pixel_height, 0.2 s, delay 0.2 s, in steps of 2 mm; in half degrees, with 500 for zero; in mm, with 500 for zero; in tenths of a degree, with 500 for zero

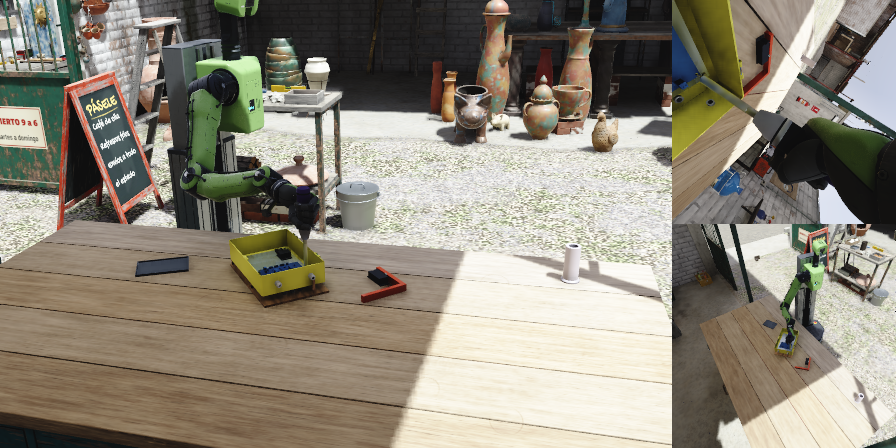R -103 625 1610, -1 12 -99, 99 12 0, 0, tips 36 62 104, 20 35 71, 6 34 71, -9 30 66. Base. Camera 1590, -1 37 93, 100 3 0

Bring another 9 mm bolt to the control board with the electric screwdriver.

R302223480501500500500t498503498i502511485m500509488r500511487 B500500500
